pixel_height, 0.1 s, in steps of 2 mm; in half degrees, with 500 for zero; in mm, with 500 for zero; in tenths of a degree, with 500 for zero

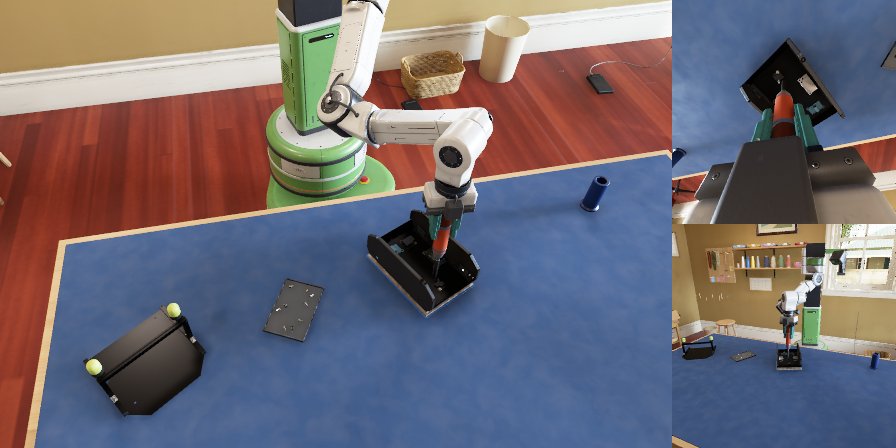R 225 868 740, 1 100 -4, -100 1 -10, 30. Base. Camera 1819, 0 75 66, 100 0 0

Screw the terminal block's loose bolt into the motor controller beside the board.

R442234470503500501470 B500500500
